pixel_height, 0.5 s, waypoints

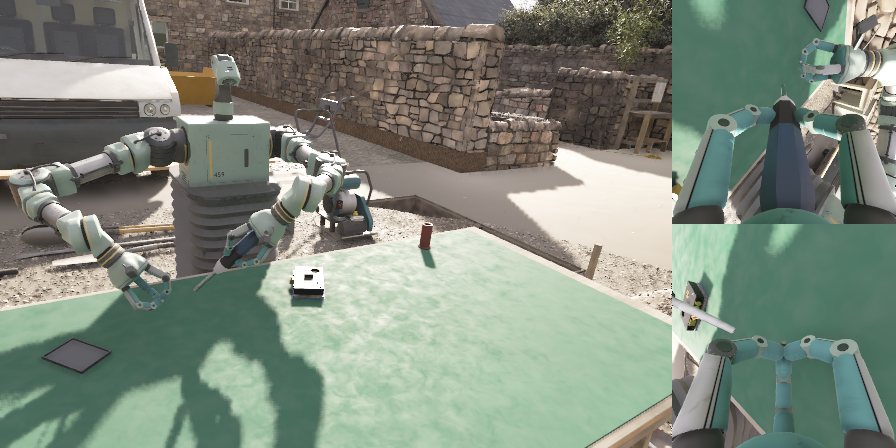R -386 593 957, 67 74 5, -73 67 -13, 0, tips 0 -8 131, 7 4 131, -7 4 131. L -219 477 1004, -71 71 -4, -58 -61 -53, 26, tips 0 22 144, 18 -9 144, -17 -11 144. Base. Camera 650, 2 35 94, 100 -7 0

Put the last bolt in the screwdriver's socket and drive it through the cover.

R180300041427431477499t500501499i497498498m502499499 L234254174500500500485t499475487i467516475m533522471 B500500500
